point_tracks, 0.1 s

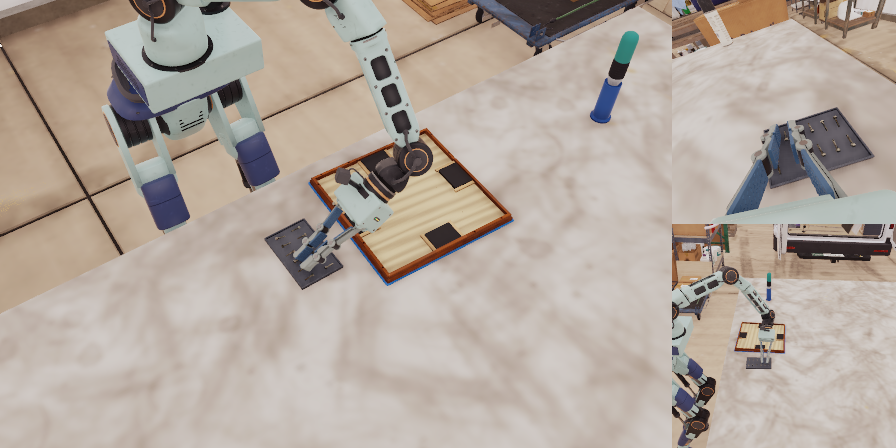R -55 63 1318, -70 68 20, -49 -67 55, 16. Base. Camera 1099, -1 -63 -78
0: (350.7, 213.2, 1.295)
1: (311.2, 262.0, 1.308)
2: (302.6, 249.1, 1.328)
base: (0.000, 0.000, 0.000)

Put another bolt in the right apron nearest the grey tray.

0: (350.6, 214.1, 1.300)
1: (311.0, 261.8, 1.315)
2: (304.2, 252.4, 1.330)
